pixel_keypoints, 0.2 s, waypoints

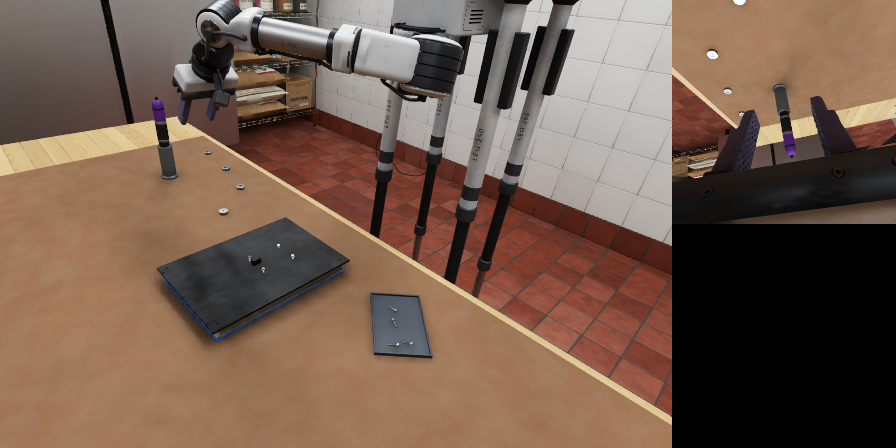R -294 -230 855, -44 50 75, -72 30 -63, 52. Base. Camera 529, 6 -85 -52

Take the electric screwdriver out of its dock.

R358253548367321539336328541 B500500500
